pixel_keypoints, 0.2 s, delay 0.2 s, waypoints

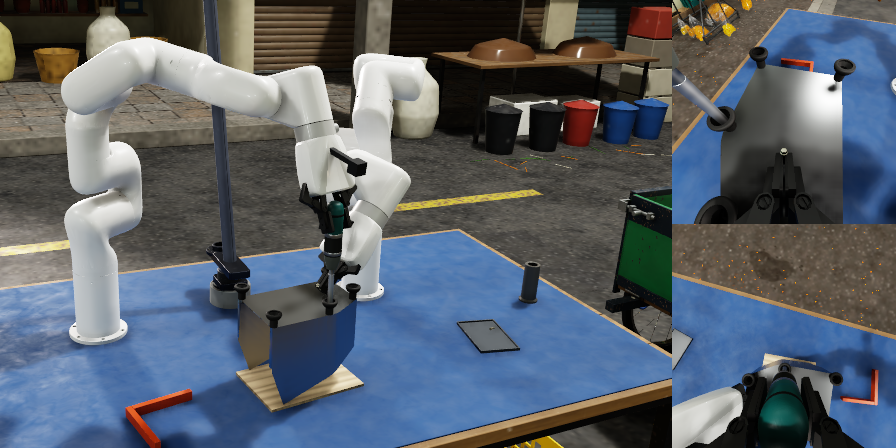R -3 -11 1527, 22 97 5, -74 20 -64, 34. L -17 115 1673, -53 81 -25, -71 -27 65, 2. Camera 882, 5 -94 -34

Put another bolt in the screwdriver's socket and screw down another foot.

R483400501501491494493495508 L521515501488584500493587503
